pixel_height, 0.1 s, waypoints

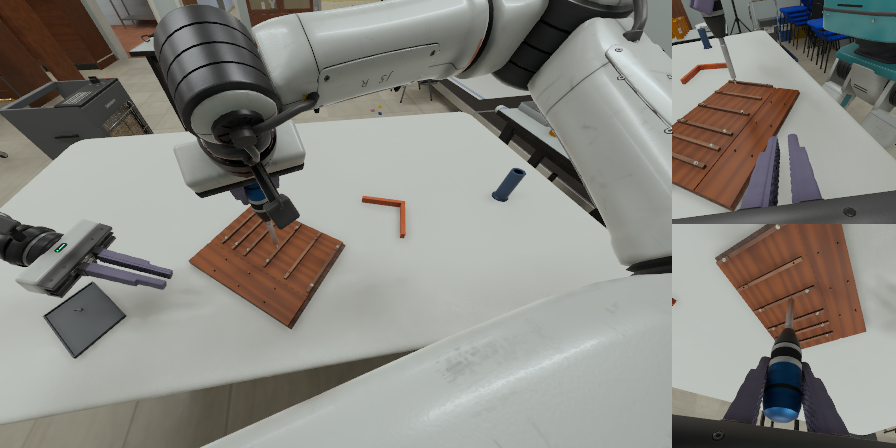R -139 270 298, -24 83 50, -90 0 -44, 37. L -346 411 203, 88 48 -7, -6 -3 -100, 12. Base. Head -20 50. Camera 503, 0 77 64, 100 0 0

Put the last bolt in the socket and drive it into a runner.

R291182218500517500490 L137283083500499526500 B500500500 E501501
